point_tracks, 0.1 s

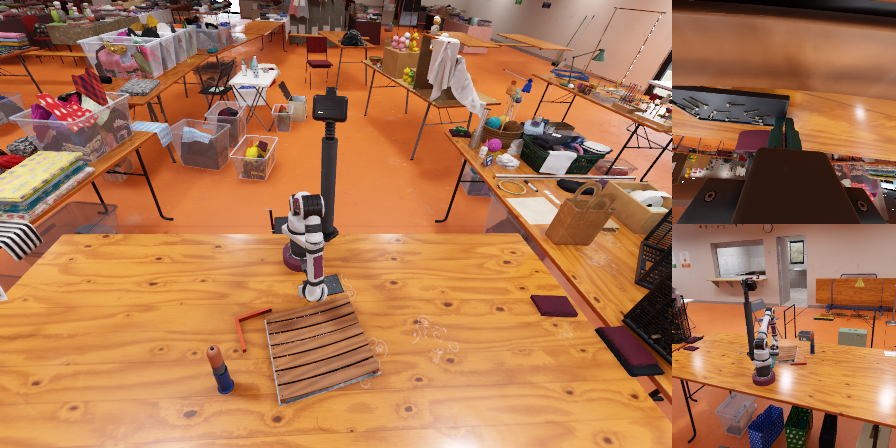R -122 250 1225, -24 14 96, -95 16 -26, 3. Camera 979, 5 -78 -62
0: (309.1, 288.4, 1.109)
1: (307.0, 285.8, 1.227)
2: (301.4, 287.0, 1.222)

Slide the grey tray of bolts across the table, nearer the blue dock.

0: (303.3, 288.6, 1.106)
1: (301.0, 287.2, 1.223)
2: (296.0, 288.3, 1.217)
